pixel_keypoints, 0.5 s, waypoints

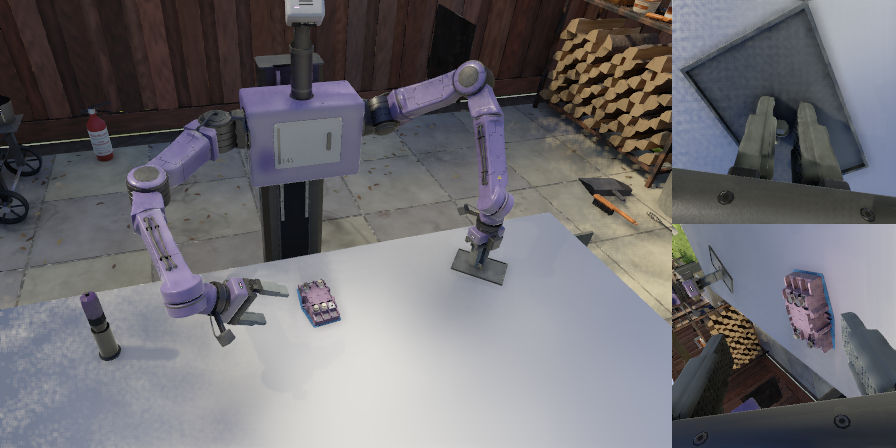R -145 181 1077, 72 20 67, -57 71 40, 86. L 410 106 1401, -4 78 62, 88 -27 40, 18. Base. Camera 958, 4 -78 -62

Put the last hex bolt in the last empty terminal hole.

R388611500 L648504502 B500500500
